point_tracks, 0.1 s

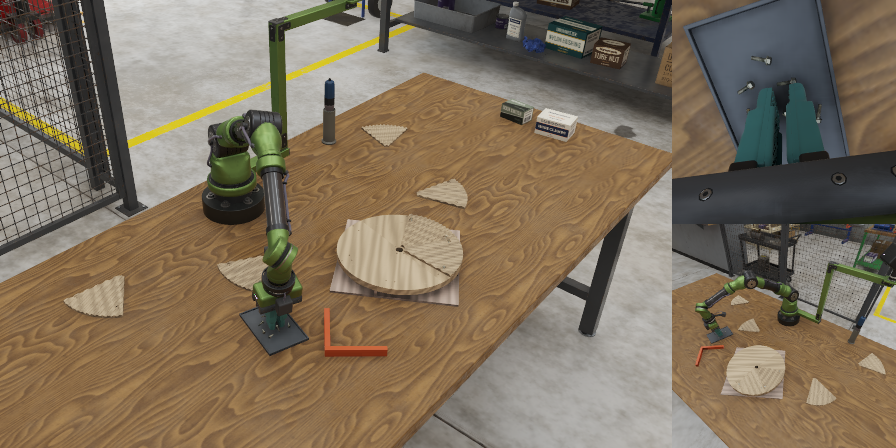R -133 212 1557, -10 69 71, 90 -25 37, 11. Camera 1079, 2 -82 -57
0: (277.0, 285.0, 1.472)
1: (267.9, 321.7, 1.552)
2: (281.0, 317.5, 1.563)

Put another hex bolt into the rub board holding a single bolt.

0: (276.9, 285.3, 1.473)
1: (268.5, 321.8, 1.553)
2: (280.4, 318.0, 1.563)
